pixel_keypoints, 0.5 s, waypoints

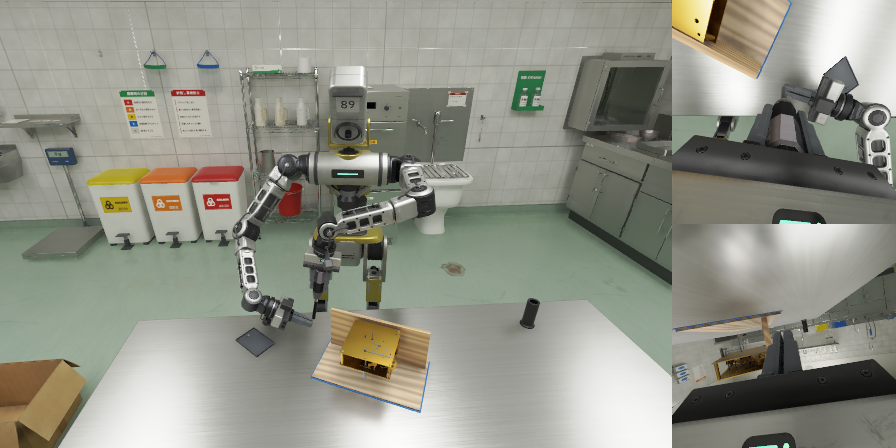R -92 336 1212, 91 39 11, 7 -43 90, 3. L -55 194 1128, -15 89 43, -99 -16 0, 33. Base. Camera 1650, 0 -90 -44

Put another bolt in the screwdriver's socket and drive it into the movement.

R440628502472651498474642506 L487543503475590503488593503 B500500500
